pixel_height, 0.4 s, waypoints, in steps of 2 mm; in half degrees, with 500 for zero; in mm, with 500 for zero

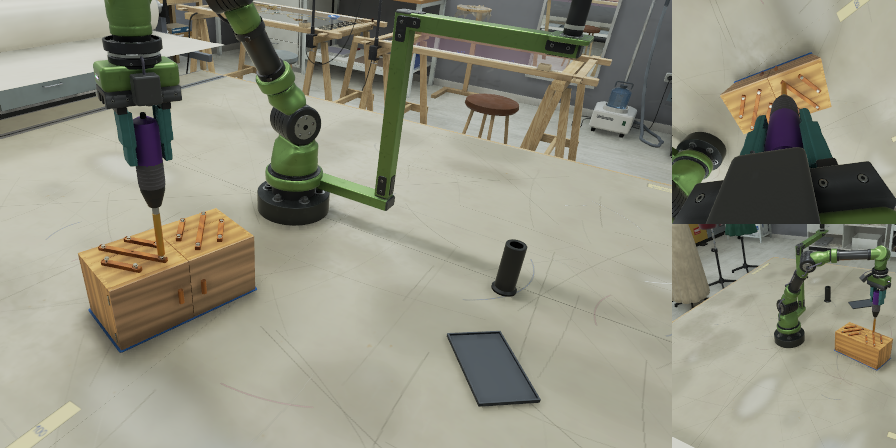R -243 288 658, 1 100 -2, -83 0 -55, 37. Camera 1348, 3 51 86, 100 -6 0

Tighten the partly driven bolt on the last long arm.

R147153529500499500490
